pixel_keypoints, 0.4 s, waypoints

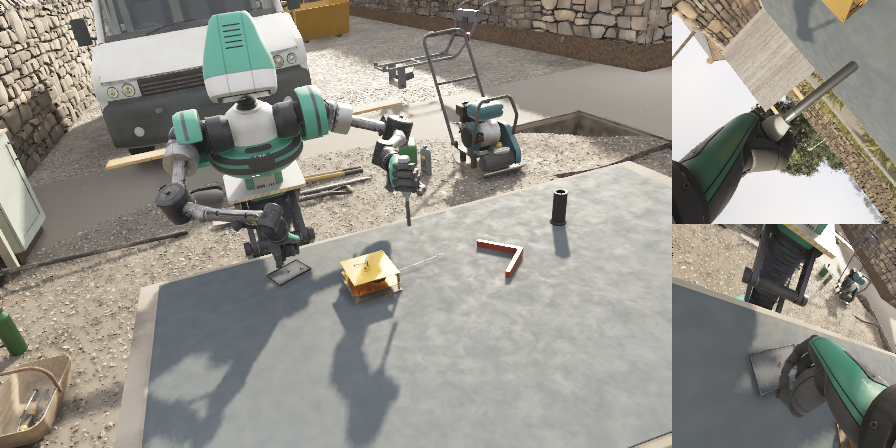R -157 125 1408, 6 92 39, 14 -39 91, 0, tips 18 41 106, 19 54 107, 6 45 63, -10 43 56, -22 42 51. L 237 -103 1233, 82 19 -55, 56 -52 65, 0, tips 35 -65 102, 20 -38 68, 5 -37 68, -9 -32 64, -22 -31 61. Base. Camera 1563, -14 -87 -47

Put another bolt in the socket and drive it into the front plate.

R434488478449548457452544457t501505498i501496498m500500500r500500500l500500500 L528432491563447474558453477t498495497i502494488m500494489r500490491l499489487
